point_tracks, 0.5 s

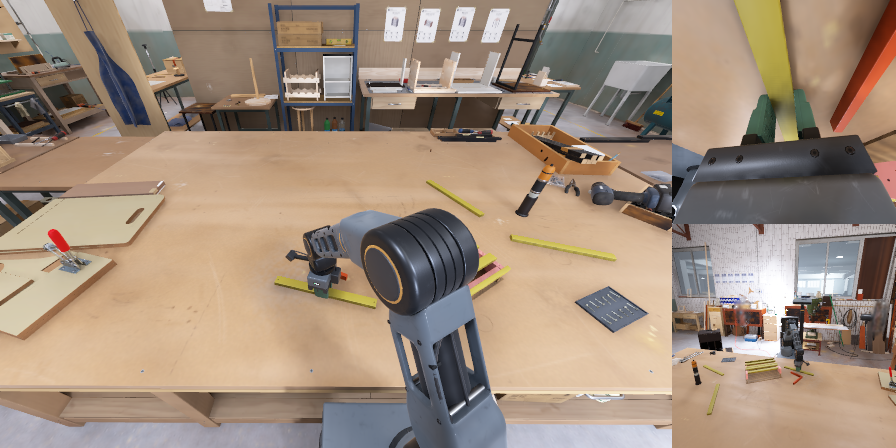R -36 189 709, 0 77 64, 27 -62 74, 26. Base. Camera 1383, 0 -76 -65
0: (321.1, 260.2, 0.632)
1: (320.2, 294.2, 0.692)
2: (325.0, 281.4, 0.726)
base: (0.000, 0.000, 0.000)

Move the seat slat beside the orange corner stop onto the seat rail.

0: (323.2, 251.8, 0.612)
1: (323.5, 283.8, 0.682)
2: (325.6, 278.2, 0.697)
